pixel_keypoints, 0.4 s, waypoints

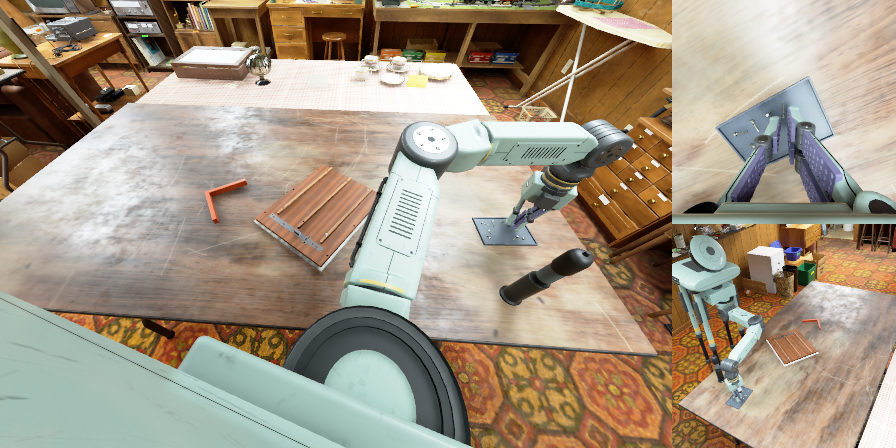R 506 -9 633, 0 60 80, 87 39 -29, 9. Base. Head 19 53. Camera 1298, 0 -60 -80

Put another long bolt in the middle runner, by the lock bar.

R705455516670496511677500515
